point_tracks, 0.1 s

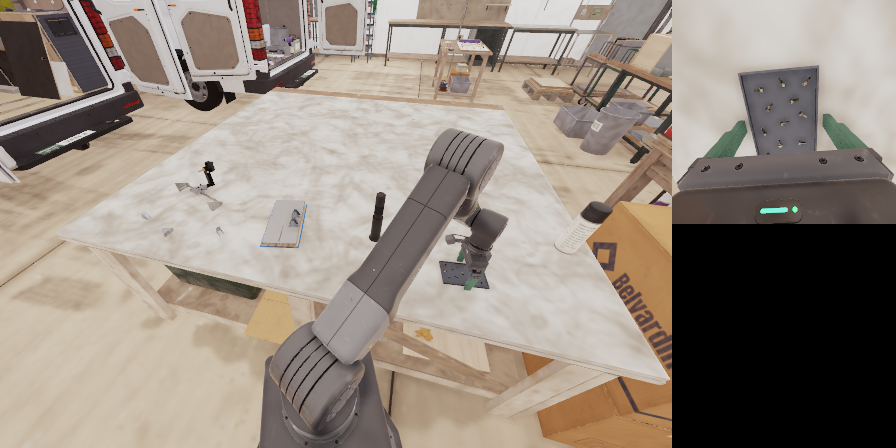R 441 166 879, 1 73 68, 15 -67 72, 110. Base. Camera 735, 0 -73 -68
0: (475.9, 248.1, 0.797)
1: (467.3, 287.5, 0.832)
2: (459.3, 256.8, 0.926)
base: (0.000, 0.000, 0.000)

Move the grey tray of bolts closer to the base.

0: (475.8, 248.2, 0.797)
1: (465.9, 282.4, 0.846)
2: (460.3, 261.2, 0.911)
